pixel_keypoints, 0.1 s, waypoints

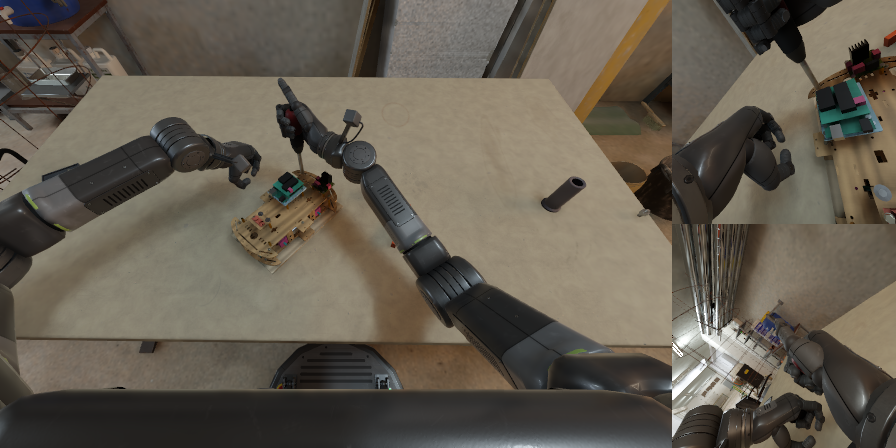R -152 -223 560, -99 2 -11, -7 -90 43, 0, tips 66 94 79, 22 33 71, 5 28 62, -11 27 62, -30 56 80. L -217 -112 669, 0 52 85, -35 80 -49, 4, tips 18 -33 107, 19 -61 108, 6 -44 74, -10 -40 66, -21 -39 59. Base. Head 0 55. Camera 588, 0 -53 -85

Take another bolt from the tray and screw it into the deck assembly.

R484335476426338475427327476t498501500i500501499m500501498r499502498l500501501 L399378500413436503416430497t500500500i500500500m500500500r500500500l500500500 B500499500 E497500
